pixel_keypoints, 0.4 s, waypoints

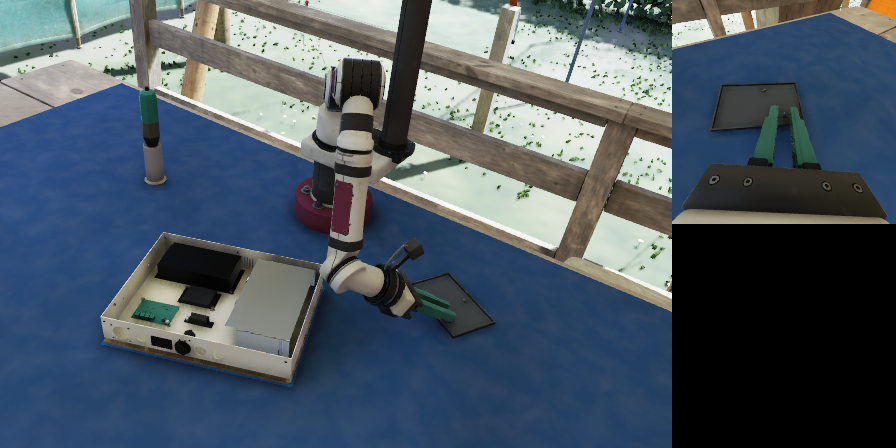R 194 153 1076, 75 34 57, 30 59 -75, 16. Camera 768, 9 -81 -58

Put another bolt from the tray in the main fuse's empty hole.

R566613514608630511616648515
